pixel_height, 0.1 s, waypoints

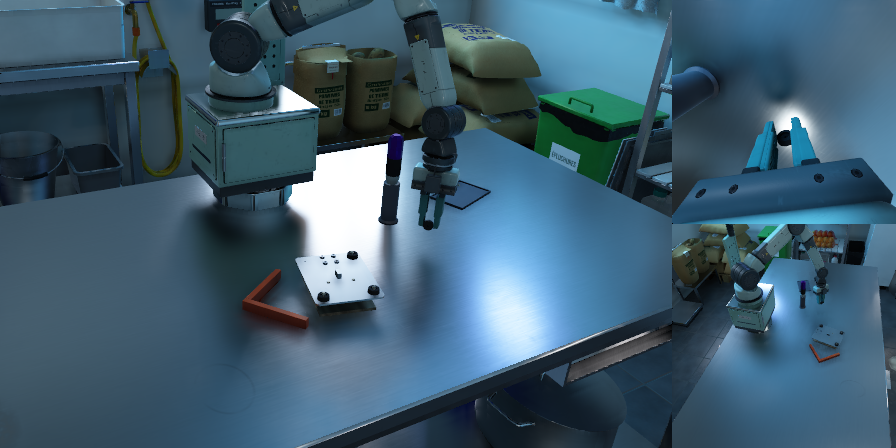R 247 695 1370, -3 99 -12, 96 0 -29, 22. Camera 749, 3 46 89, 100 -6 0

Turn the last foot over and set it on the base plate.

R411220073527522489495
